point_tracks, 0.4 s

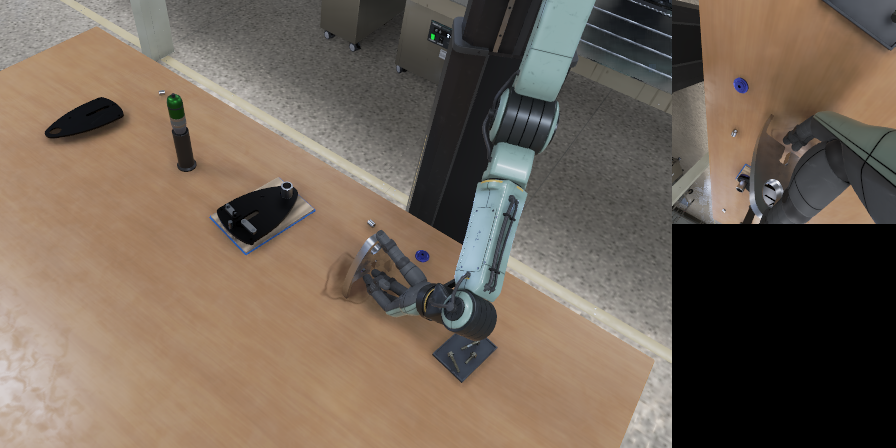R 85 71 1103, -61 -64 47, -7 63 77, 115, tips 20 -13 147, 30 125 149, 8 126 150, -13 48 80. Base. Camera 998, 7 -63 -77
0: (417.0, 300.2, 1.047)
1: (381.4, 237.8, 1.051)
2: (372.7, 276.7, 1.155)
3: (0.020, -0.013, 0.147)
4: (0.030, 0.125, 0.149)
5: (0.008, 0.126, 0.150)
6: (-0.013, 0.048, 0.080)
base: (0.000, 0.000, 0.000)

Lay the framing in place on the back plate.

0: (414.1, 297.2, 1.051)
1: (378.6, 235.1, 1.054)
2: (370.0, 274.0, 1.159)
3: (0.020, -0.014, 0.148)
